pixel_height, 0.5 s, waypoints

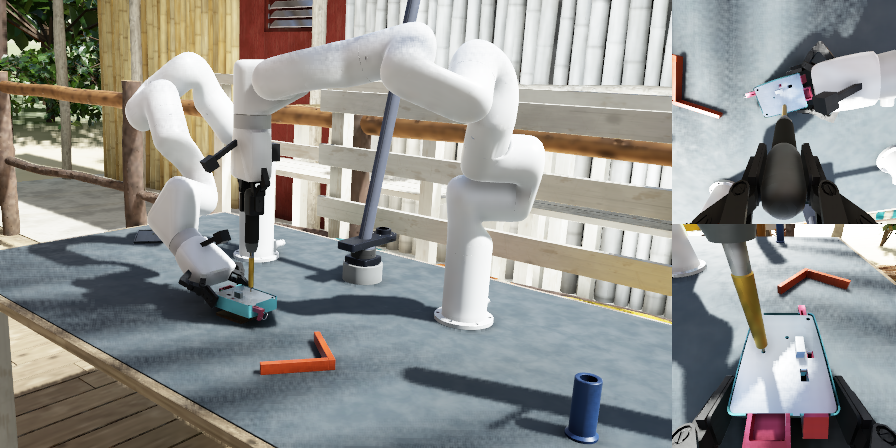R -209 477 1372, 67 50 -55, -64 0 -77, 89. L -162 272 1360, 0 100 0, -56 0 83, 35. Camera 518, 1 22 97, 100 -4 0

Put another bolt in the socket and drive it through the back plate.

R229293041501499501485 L251200247499500499465
